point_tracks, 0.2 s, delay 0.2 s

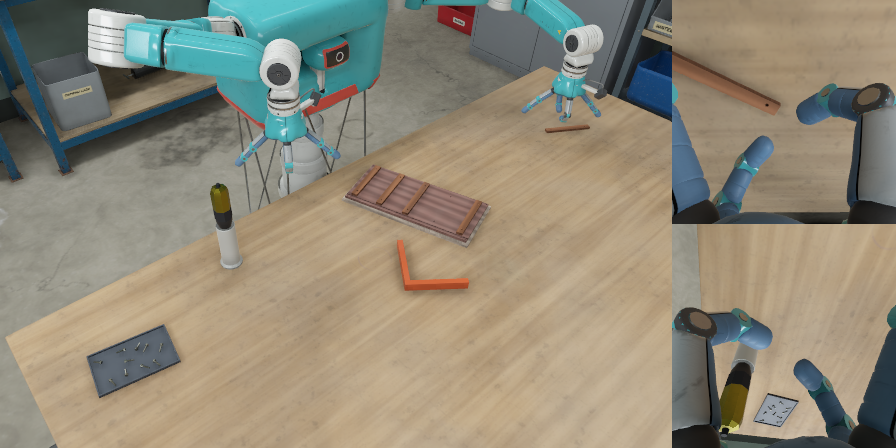R -94 -120 1137, 1 73 68, 12 68 -73, 26, tips 0 -20 111, 96 0 109, 0 20 112, -96 0 108. L 604 -291 1544, 0 73 68, -11 68 -73, 27, tips 0 21 111, 96 0 109, 0 -20 111, -96 0 108. Base. Camera 903, 0 -73 -68
0: (283.5, 110.3, 1.055)
1: (286.9, 155.7, 1.154)
2: (288.2, 169.6, 1.120)
3: (0.000, -0.020, 0.111)
4: (0.096, 0.000, 0.109)
5: (0.000, 0.020, 0.112)
6: (-0.096, 0.000, 0.108)
10: (571.4, 74.6, 1.462)
11: (560.6, 119.9, 1.526)
12: (557.4, 110.4, 1.561)
13: (0.000, 0.021, 0.111)
14: (0.096, 0.000, 0.109)
15: (0.000, -0.020, 0.111)
16: (-0.096, 0.000, 0.108)
base: (0.000, 0.000, 0.000)

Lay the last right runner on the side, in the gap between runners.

0: (283.6, 110.4, 1.055)
1: (286.9, 155.7, 1.154)
2: (288.2, 169.8, 1.120)
6: (-0.096, 0.000, 0.109)
10: (592.0, 74.5, 1.491)
11: (582.7, 118.9, 1.555)
12: (574.8, 109.6, 1.590)
14: (0.096, 0.000, 0.108)
